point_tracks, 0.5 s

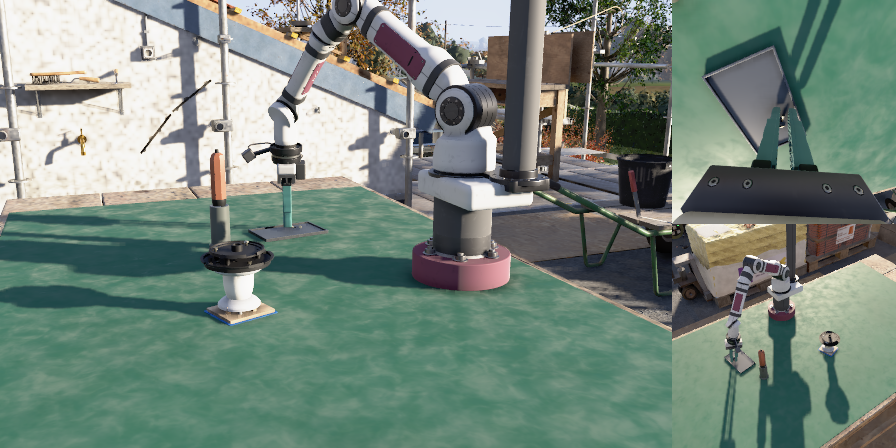R -107 -9 1568, -1 93 37, -6 -37 93, 11. Camera 391, -1 -97 -24
0: (285.4, 167.2, 1.523)
1: (286.5, 221.6, 1.554)
2: (286.6, 216.4, 1.582)

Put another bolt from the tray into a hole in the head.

0: (286.1, 169.8, 1.524)
1: (287.2, 224.1, 1.555)
2: (287.1, 218.9, 1.583)
